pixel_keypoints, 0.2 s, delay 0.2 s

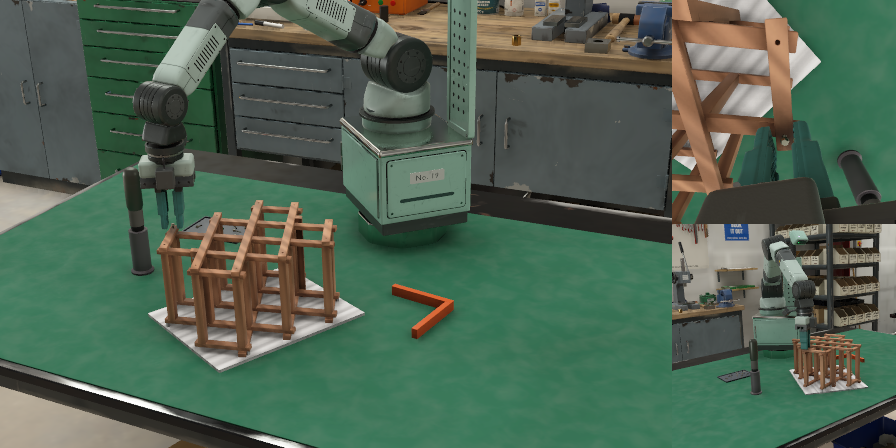R -302 -7 1830, 3 92 39, -100 5 -4, 17. Camera 896, -3 -92 -40

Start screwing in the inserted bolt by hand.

R331402500345488507329498494
